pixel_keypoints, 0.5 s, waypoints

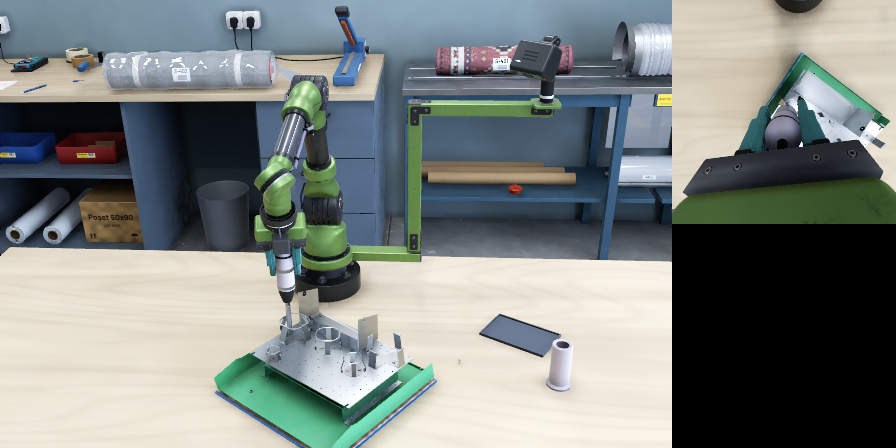R -102 84 1431, 3 73 68, 100 -7 2, 38. Camera 907, -4 -90 -42

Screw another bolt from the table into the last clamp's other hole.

R443498501437565501461563501
